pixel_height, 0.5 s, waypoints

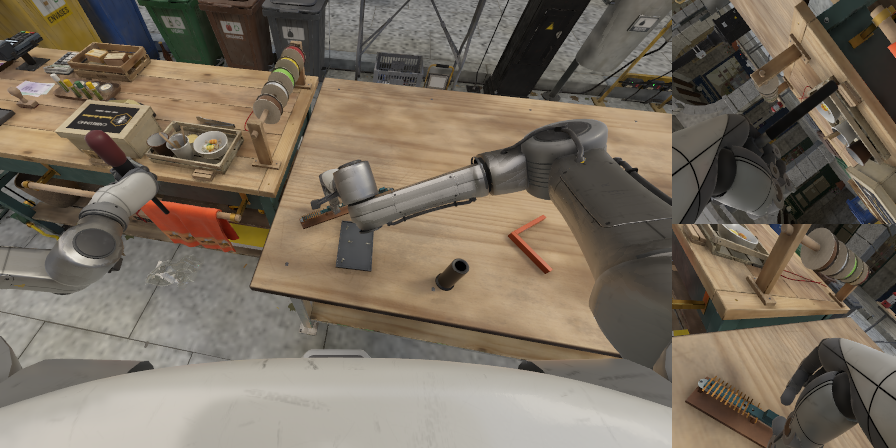R -14 622 454, 0 100 0, -35 0 94, 5, tips 17 35 122, 18 67 124, 7 47 80, -11 44 71. L -452 426 396, -71 9 70, -71 -12 -70, 0, tips 23 -69 112, 22 -45 68, 6 -43 69, -11 -41 63. Base. Head 0 58. Camera 679, 0 85 53, 100 0 0

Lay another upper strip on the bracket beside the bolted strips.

R330202057500500500501t500500500i500499500m500500500r500500500 L121169254500500499500t501498498i500500499m500493495r500499498 B500500500
